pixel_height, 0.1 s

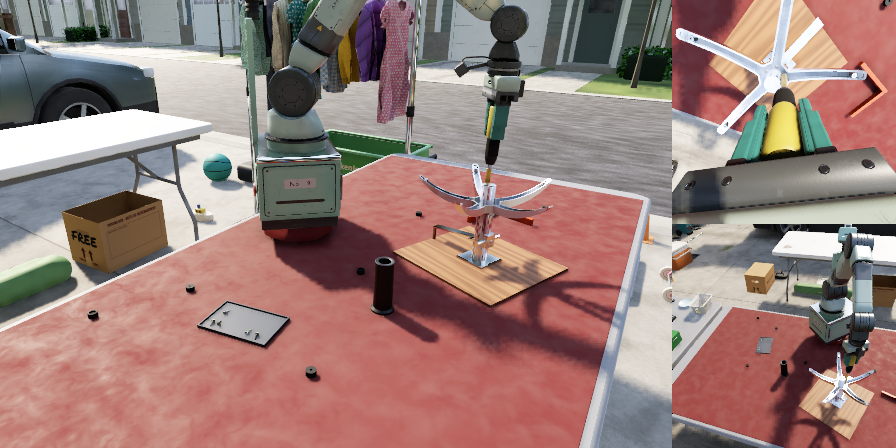R 356 235 1071, -1 100 -1, -2 1 100, 34. Camera 548, 0 40 92, 100 -1 0

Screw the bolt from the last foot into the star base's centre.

R492133309500500500466
